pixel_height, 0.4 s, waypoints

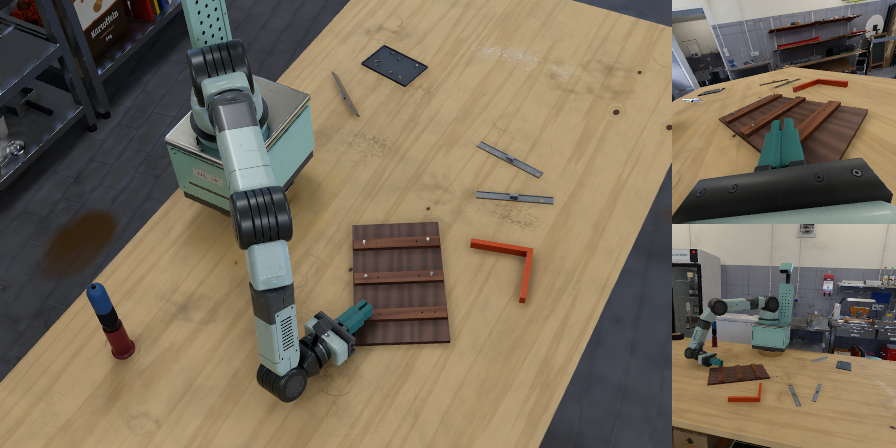R -32 1421 959, 70 8 71, 71 0 -70, 5. Camera 1465, -5 77 64, 100 6 0

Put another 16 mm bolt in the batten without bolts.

R363309044500500500510
